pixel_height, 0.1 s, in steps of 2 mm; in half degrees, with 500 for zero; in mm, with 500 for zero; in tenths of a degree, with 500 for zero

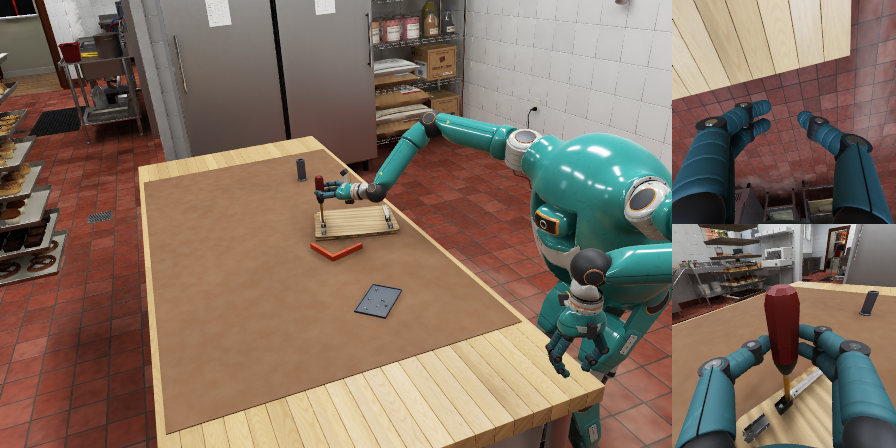R -109 751 1778, -82 15 55, 56 0 83, 24, tips 0 -21 145, 12 21 146, -12 21 146. L 431 776 831, 0 100 0, 100 0 6, 29, tips 0 24 145, 12 -22 146, -12 -23 146. Base. Camera 1669, -3 45 89, 100 7 0

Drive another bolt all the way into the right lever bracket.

R321190459500500500485t500521491i500483494m500481493 L574365447500500500500t500500500i500499500m500500500 B500500500
